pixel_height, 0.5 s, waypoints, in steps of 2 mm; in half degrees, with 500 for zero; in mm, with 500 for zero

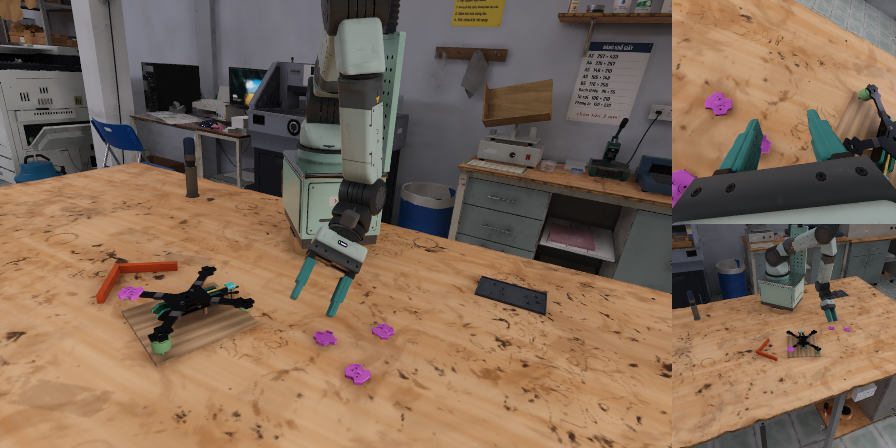R -12 373 574, -35 68 -64, -91 -41 6, 58. Camera 1220, 3 37 93, 100 -7 0

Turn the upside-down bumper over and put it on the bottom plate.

R324311410455520472500
